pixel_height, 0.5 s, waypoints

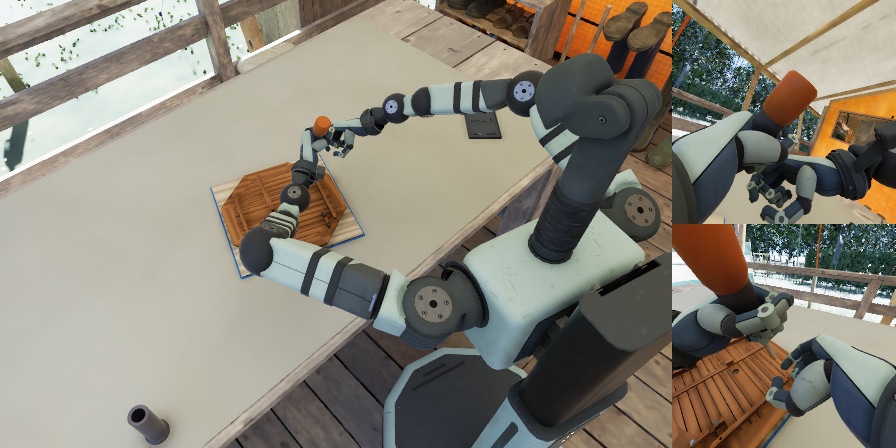R -43 853 891, -49 72 -50, -70 1 71, 5, tips 14 26 91, 15 53 92, 5 36 62, -8 34 55. L -31 777 897, 80 1 60, 54 42 -73, 0, tips 29 -53 87, 16 -31 59, 4 -30 58, -9 -28 53. Base. Camera 994, -3 79 62, 100 4 0

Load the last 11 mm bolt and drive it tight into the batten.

R328153141500501500499t500501500i500500500m500500500r500500500 L293118215488466477501t499498498i502493488m500491489r499490493 B500500500
